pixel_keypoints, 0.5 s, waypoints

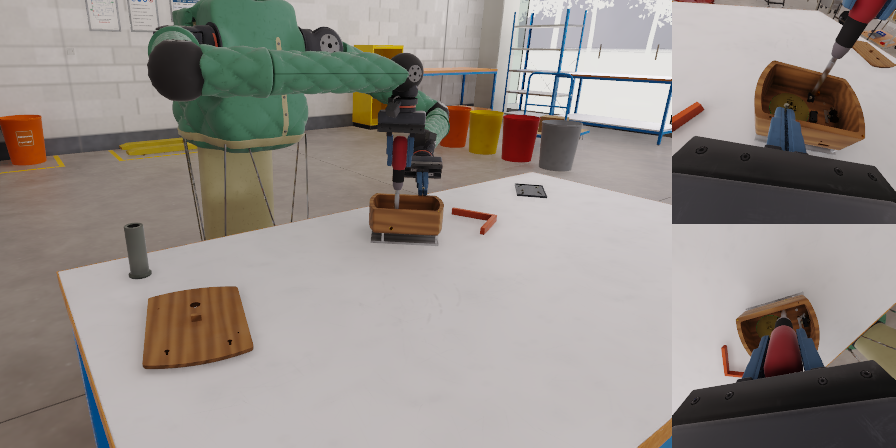R 156 -155 1203, -1 94 34, -99 -7 15, 35. L 239 -94 1348, -10 73 -67, -99 -4 9, 2. Camera 477, 1 -94 -34

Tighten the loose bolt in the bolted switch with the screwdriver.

R564331501566406503558405499 L584406500583449500588449501
